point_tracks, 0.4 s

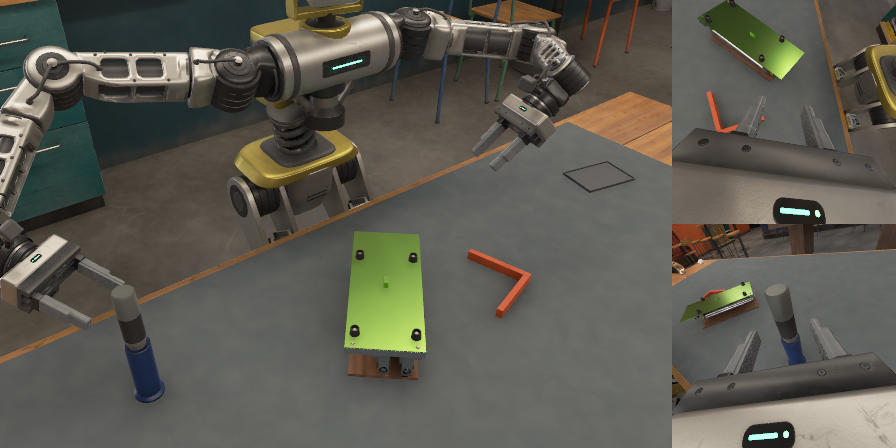R -345 114 873, 89 45 -4, -32 56 -77, 70. L 292 -130 1155, -69 71 15, -38 -54 75, 50. Base. Camera 785, 1 -81 -59
0: (27.0, 264.0, 0.878)
1: (117.1, 281.7, 0.908)
2: (78.8, 322.3, 0.839)
10: (532.6, 109.9, 1.137)
11: (476.3, 147.6, 1.181)
12: (497.1, 164.1, 1.129)
base: (0.000, 0.000, 0.000)

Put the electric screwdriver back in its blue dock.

done
